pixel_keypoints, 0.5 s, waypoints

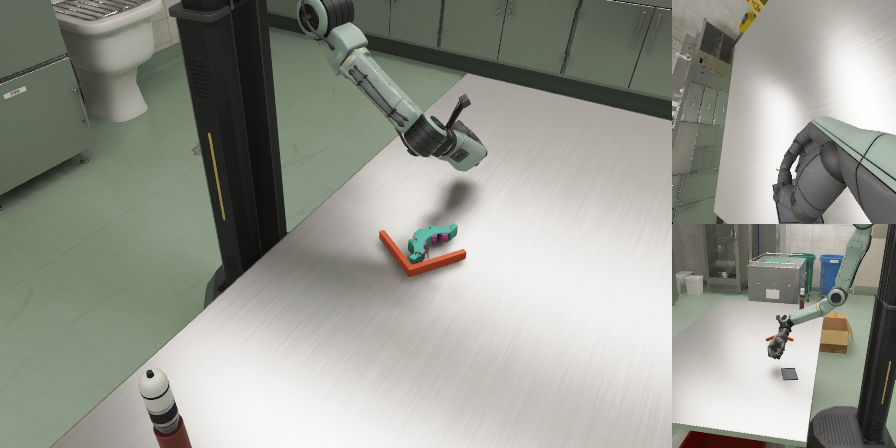R 322 -224 1385, 16 -49 86, 70 66 25, 0, tips 23 49 128, 25 64 130, 8 52 87, -13 49 77. Base. Camera 1542, -1 -78 -63

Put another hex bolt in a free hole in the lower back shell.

R623405488632360475638374478t500501500i500499499m500500500r500500500 B500500500
